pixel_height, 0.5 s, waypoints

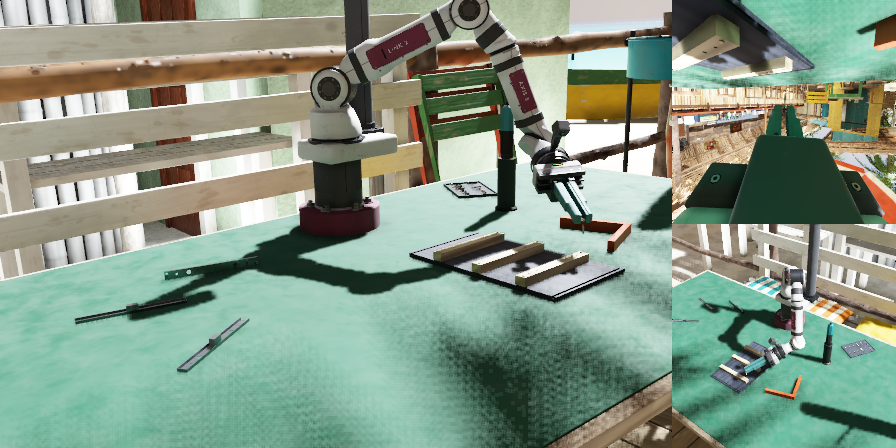R 388 310 1121, 5 35 -93, 100 -5 3, 6. Camera 396, -1 26 96, 100 5 0

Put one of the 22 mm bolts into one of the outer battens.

R567235058493494505494
